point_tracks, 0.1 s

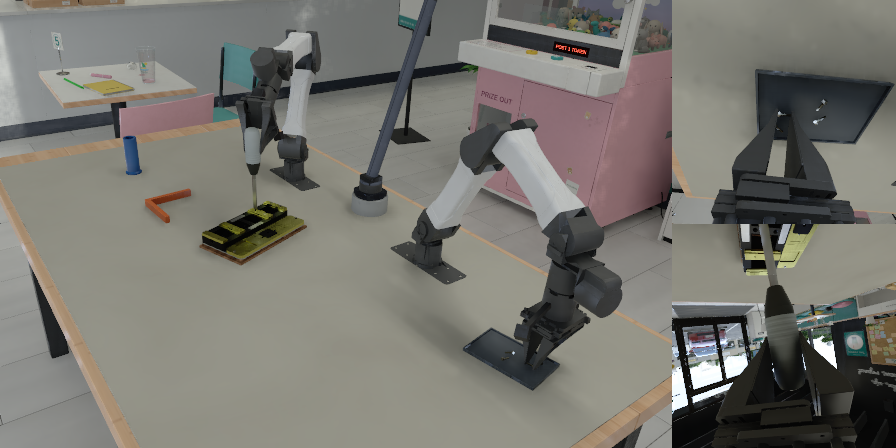R -202 -185 1477, -21 84 -50, 97 13 -19, 37. L 354 248 1088, -4 88 47, -61 -39 69, 16. Camera 723, 3 -89 -45
0: (266.0, 111.0, 1.537)
1: (241.8, 146.3, 1.483)
2: (263.8, 148.9, 1.472)
10: (544.2, 305.7, 1.032)
11: (522.4, 354.7, 1.100)
12: (539.3, 365.7, 1.076)

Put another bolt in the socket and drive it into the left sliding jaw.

0: (266.4, 111.9, 1.541)
1: (244.0, 147.1, 1.485)
2: (262.1, 149.2, 1.476)
10: (544.8, 300.9, 1.027)
11: (525.1, 351.4, 1.094)
12: (539.2, 362.0, 1.069)
